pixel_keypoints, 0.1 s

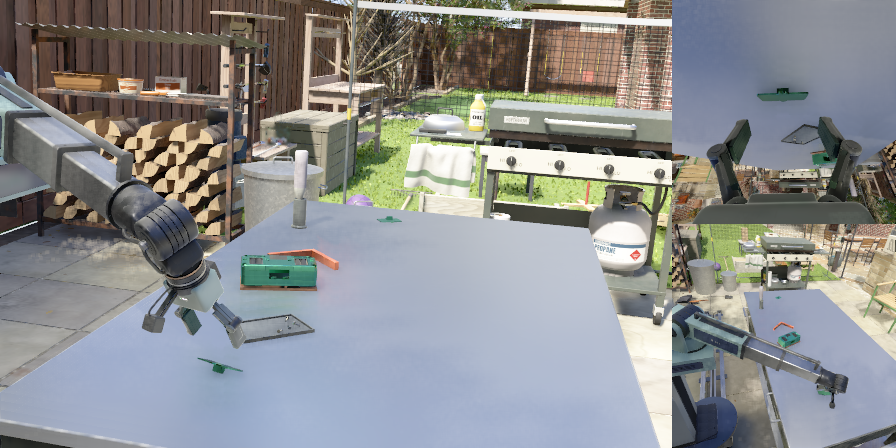R -196 182 1322, 23 76 60, -84 -15 52, 84. Base. Camera 555, 5 -97 -23

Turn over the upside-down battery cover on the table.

R355586498404675498356654498
